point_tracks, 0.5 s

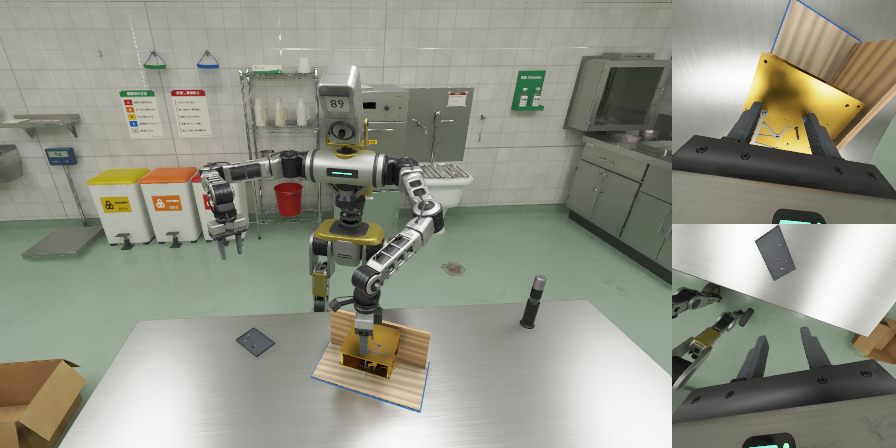R -345 95 1171, 0 90 44, -81 26 -53, 45. L 81 330 1003, 1 90 44, 15 -44 89, 61. Base. Camera 1650, 0 -90 -44
0: (225.4, 219.1, 1.118)
1: (239.9, 248.9, 1.188)
2: (220.8, 255.0, 1.153)
10: (364.8, 306.2, 0.950)
11: (364.9, 329.8, 1.039)
12: (362.5, 350.8, 0.967)
base: (0.000, 0.000, 0.000)

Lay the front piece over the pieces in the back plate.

0: (225.3, 219.1, 1.118)
1: (239.9, 249.0, 1.188)
2: (220.8, 255.1, 1.153)
10: (364.1, 305.7, 0.951)
11: (364.3, 330.3, 1.036)
12: (362.2, 348.7, 0.974)
